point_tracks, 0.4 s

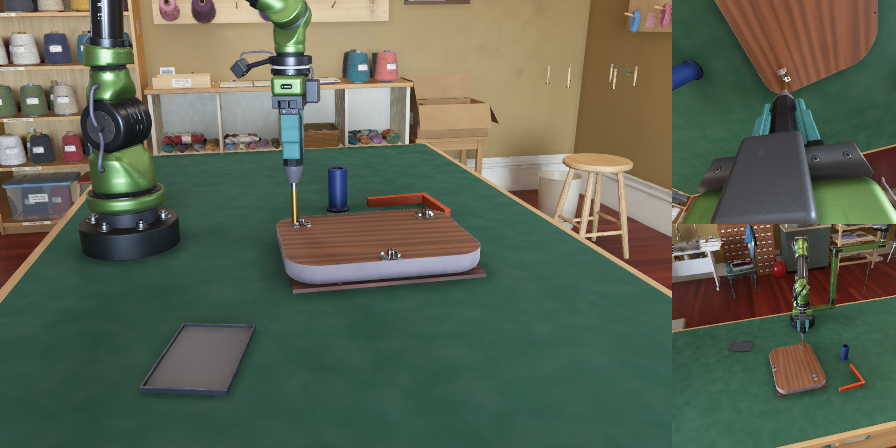R -72 -126 1023, 1 95 31, -8 31 -95, 32. Camera 375, -1 -95 -32
0: (289.9, 74.8, 0.985)
1: (294.5, 145.1, 1.048)
2: (289.9, 151.2, 0.998)

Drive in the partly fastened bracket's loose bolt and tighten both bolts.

0: (290.4, 70.0, 0.981)
1: (293.7, 142.5, 1.029)
2: (291.8, 144.9, 1.009)
